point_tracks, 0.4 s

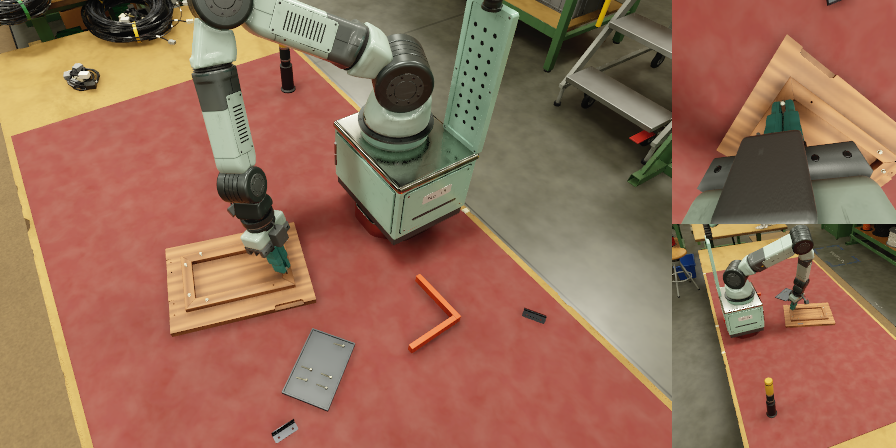R -120 90 1089, 27 74 62, -49 66 -57, 6. Camera 1690, -1 -65 -76
0: (260.5, 223.4, 1.015)
1: (283.4, 259.6, 1.096)
2: (276.8, 268.0, 1.081)

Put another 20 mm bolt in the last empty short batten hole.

0: (260.7, 224.2, 1.016)
1: (282.8, 261.3, 1.096)
2: (277.7, 267.7, 1.085)
